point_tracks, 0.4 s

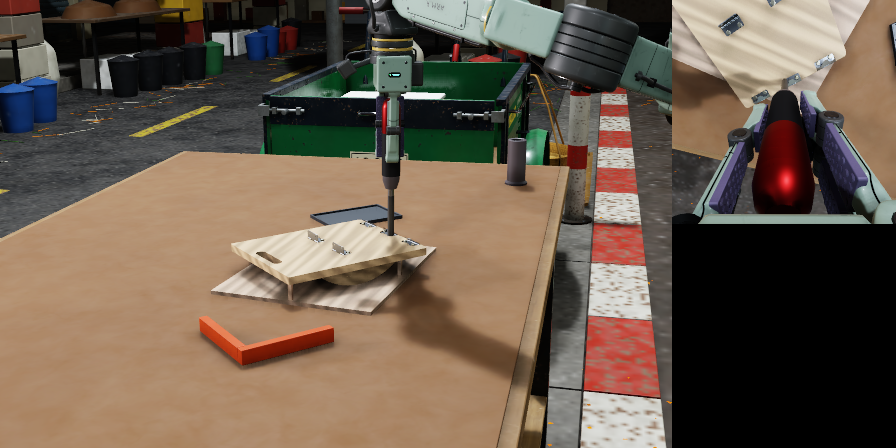R 87 -120 1465, 0 96 28, -4 -28 96, 29. Base. Camera 483, -2 -96 -28
0: (391.0, 70.8, 1.432)
1: (391.6, 150.3, 1.441)
2: (388.7, 144.1, 1.489)
base: (0.000, 0.000, 0.000)

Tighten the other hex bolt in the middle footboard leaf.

0: (389.5, 72.7, 1.429)
1: (390.6, 151.3, 1.447)
2: (388.5, 146.6, 1.481)
